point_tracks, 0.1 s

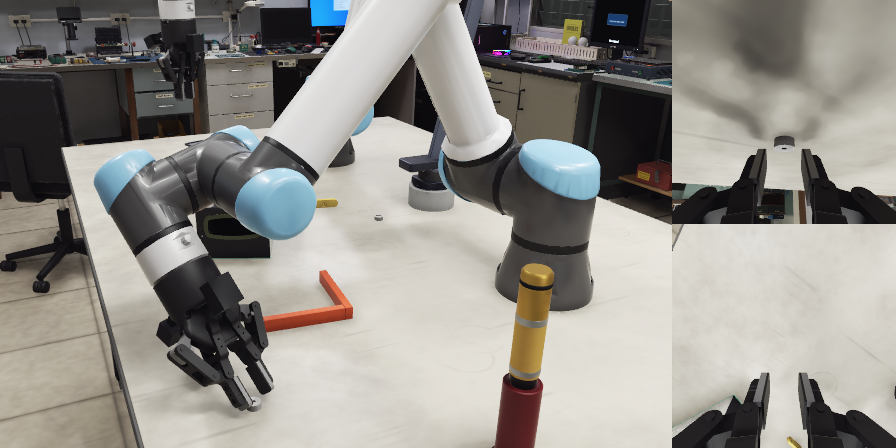R -340 -304 1431, 0 93 38, 49 -33 81, 25. L -103 182 738, 52 85 -6, 57 -30 76, 30. Camera 471, 1 -93 -36
0: (178.2, 31.8, 1.386)
1: (176.5, 89.0, 1.413)
2: (190.2, 85.8, 1.449)
10: (193.2, 291.3, 0.745)
11: (260.4, 370.0, 0.757)
12: (230.9, 391.0, 0.719)

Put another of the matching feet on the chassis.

0: (178.2, 31.8, 1.386)
1: (176.5, 89.1, 1.413)
2: (190.1, 85.9, 1.449)
10: (193.7, 293.4, 0.747)
11: (260.7, 372.0, 0.758)
12: (231.3, 393.0, 0.720)
